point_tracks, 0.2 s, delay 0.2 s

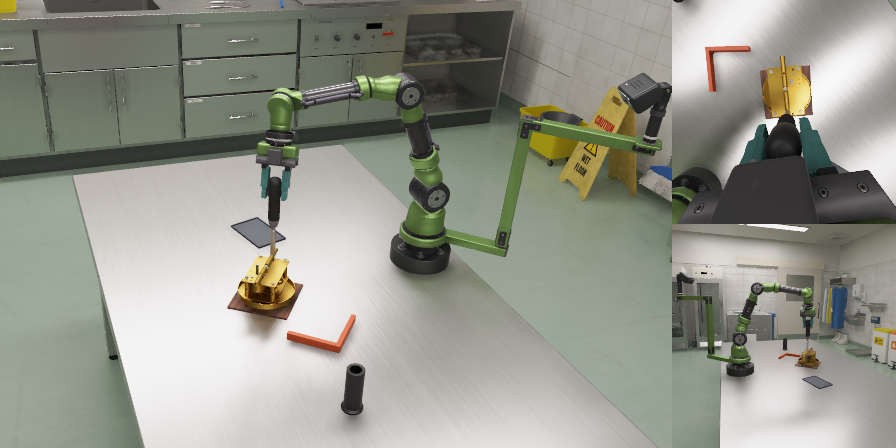R -149 -73 1724, -10 97 24, -99 -13 9, 38. Camera 1079, 7 -87 -50
0: (277.7, 143.9, 1.696)
1: (285.2, 194.4, 1.721)
2: (261.9, 191.4, 1.727)

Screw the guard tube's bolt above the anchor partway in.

0: (277.5, 141.3, 1.693)
1: (277.6, 190.9, 1.720)
2: (269.6, 190.0, 1.722)
